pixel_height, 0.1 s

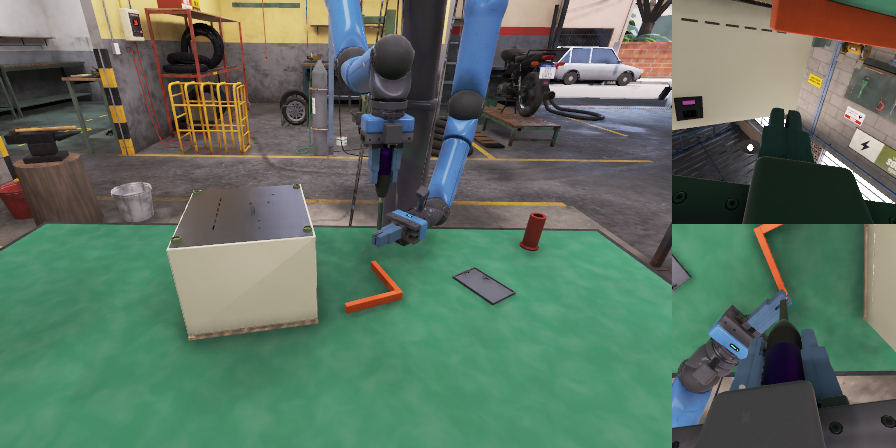R 101 241 684, 0 100 0, -99 0 -17, 31. L 104 397 691, -75 0 -66, 66 -1 -75, 3. Base. Camera 492, 0 46 89, 100 -1 0

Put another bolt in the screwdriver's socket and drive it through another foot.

R381176246500500500490 L378238095500500500503 B500500500
